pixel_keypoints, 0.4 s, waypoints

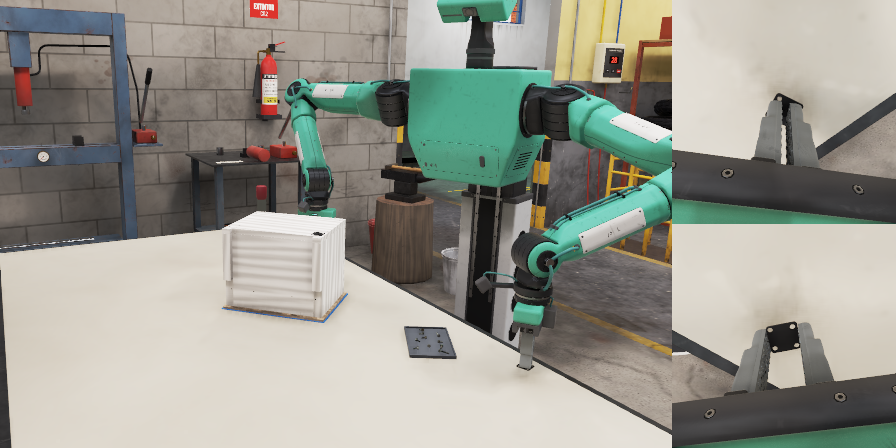R -60 69 1908, -1 97 24, -97 -7 24, 26. L 362 259 1170, -1 97 24, 43 -21 88, 5. Base. Camera 559, 2 -97 -24

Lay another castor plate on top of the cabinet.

R480476500485533501474531499 L634544577633626571628630578 B500500500
